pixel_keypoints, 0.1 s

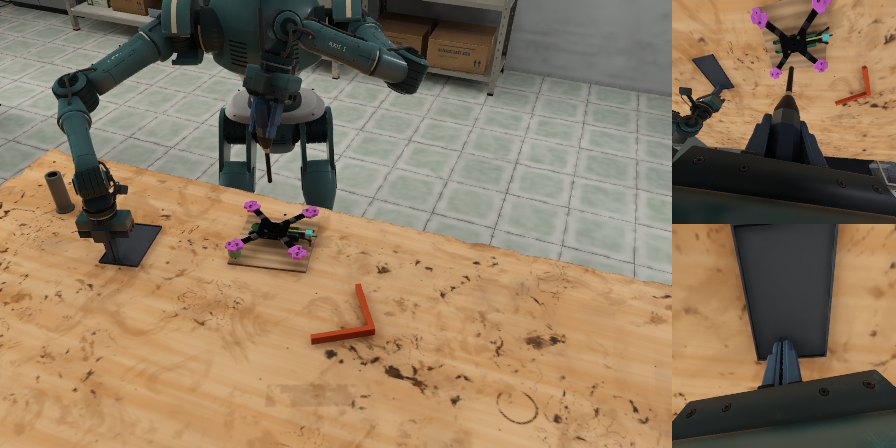R -515 74 1311, 0 77 63, 100 0 0, 1. L -152 -196 1159, -24 93 29, 83 35 -43, 34. Base. Camera 905, 0 -77 -63

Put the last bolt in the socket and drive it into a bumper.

R268486501278545501285545501 L438270499430359506422355493 B500500500
